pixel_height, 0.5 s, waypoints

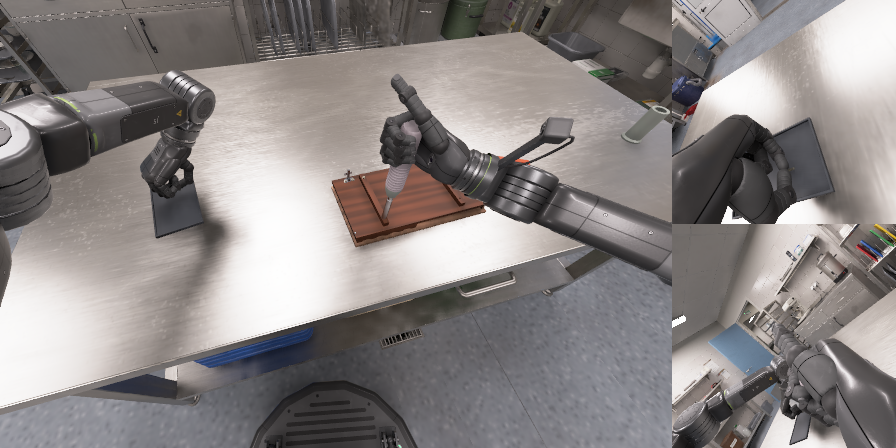R 49 239 310, -97 -7 -24, -22 -17 96, 0, tips 65 95 80, 22 34 65, 5 31 59, -11 28 55, -27 36 70. L -353 473 426, 2 100 1, 80 -2 60, 0, tips 17 -38 106, 19 -51 108, 7 -44 71, -10 -40 63, -21 -39 57. Base. Camera 489, 1 82 58, 100 -1 0

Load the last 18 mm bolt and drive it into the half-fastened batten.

R413165249525500529500t498501500i500502497m500504497r500503496l500501496 L183204020490465471501t500499500i500501500m500500500r500500500l500500500 B500500500
